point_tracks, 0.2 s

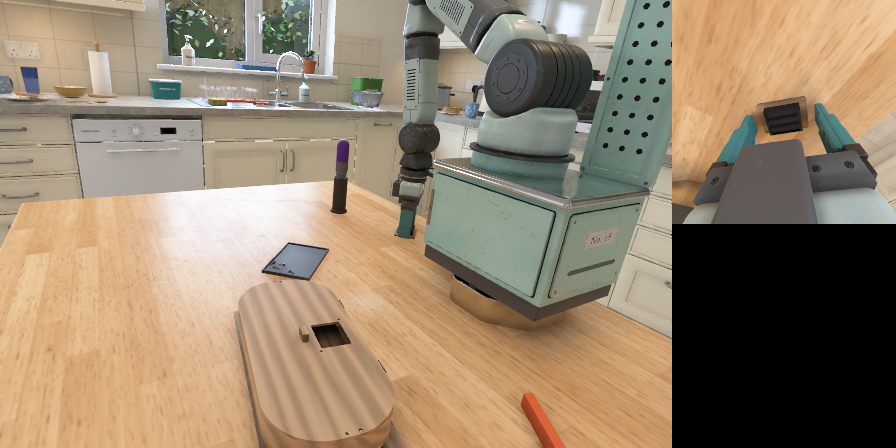R 180 7 1037, -7 94 35, 29 -31 90, 84. Camera 370, 7 -94 -35
0: (412.2, 180.0, 0.996)
1: (403.0, 232.7, 0.990)
2: (408.4, 219.6, 1.084)

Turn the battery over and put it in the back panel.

0: (411.5, 181.6, 0.996)
1: (402.3, 234.3, 0.991)
2: (407.7, 221.1, 1.085)
